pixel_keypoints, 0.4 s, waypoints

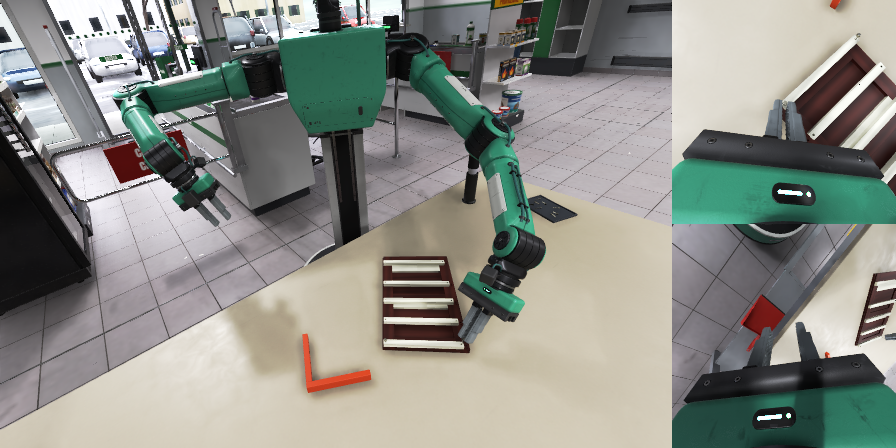R -323 -16 915, 51 72 48, 86 -43 -27, 33. L 276 233 687, -41 89 19, -52 -40 76, 6. Base. Camera 643, -11 -83 -55

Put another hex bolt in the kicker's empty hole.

L657590501625659497633668504
